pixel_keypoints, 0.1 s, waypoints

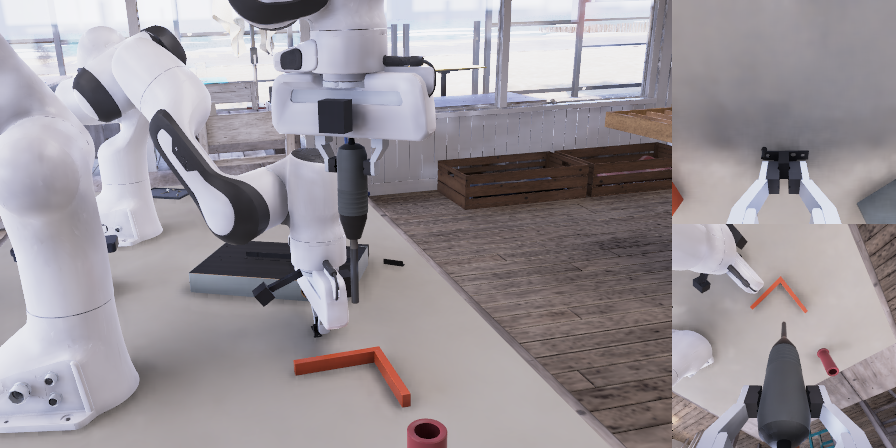R 20 -74 753, 3 95 31, 89 11 -43, 38. L -24 163 1024, 3 95 31, -28 -29 92, 7. Camera 486, -4 -95 -31

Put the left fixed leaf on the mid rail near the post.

R512255501507406489523408511 L482542499484640496486647502
